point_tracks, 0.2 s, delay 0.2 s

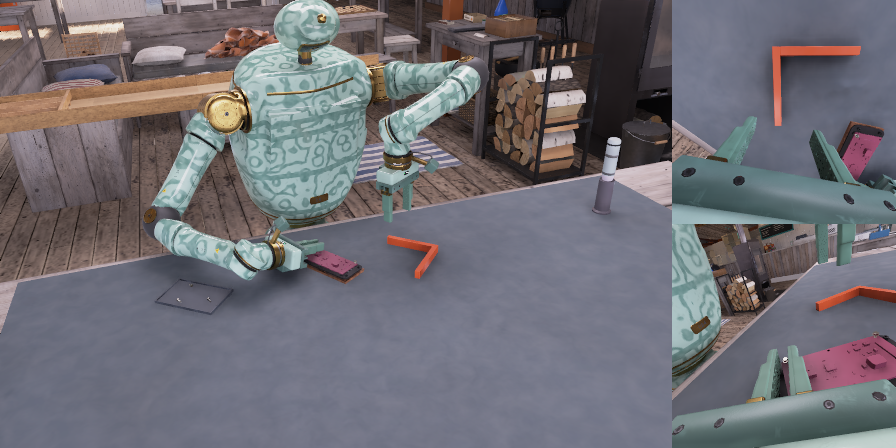R -48 53 1428, 73 -13 67, 67 31 -67, 12. L 151 -32 1413, 5 88 47, -65 38 -65, 68. Base. Camera 1503, -5 -88 -47
0: (276.6, 252.3, 1.348)
1: (311.3, 242.2, 1.439)
2: (319.6, 246.5, 1.417)
10: (396.9, 164.3, 1.356)
11: (385.9, 216.6, 1.384)
12: (407.0, 203.3, 1.442)
base: (0.000, 0.000, 0.000)

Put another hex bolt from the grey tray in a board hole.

0: (276.7, 249.1, 1.344)
1: (310.7, 238.8, 1.437)
2: (320.4, 243.8, 1.412)
